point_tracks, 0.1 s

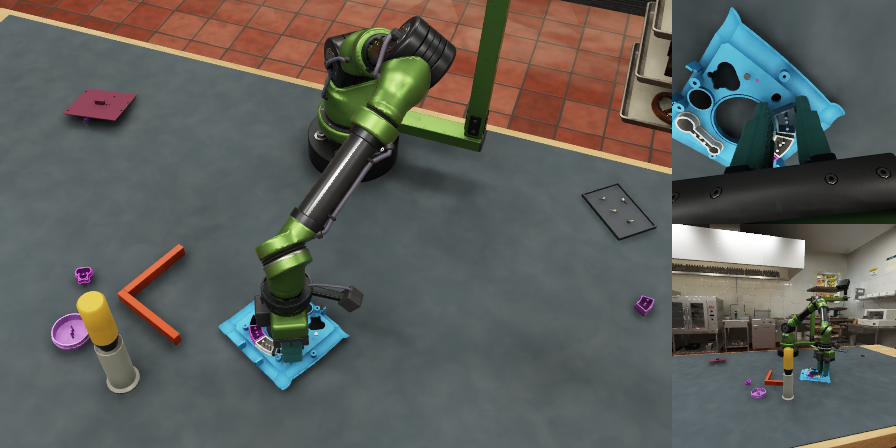R -66 180 1118, 0 65 76, 10 76 -64, 24. Camera 993, 0 -65 -76
0: (286.8, 298.0, 1.027)
1: (289.9, 331.3, 1.133)
2: (291.7, 357.0, 1.104)

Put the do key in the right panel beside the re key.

0: (295.3, 291.4, 1.017)
1: (297.3, 325.7, 1.123)
2: (299.9, 351.4, 1.094)
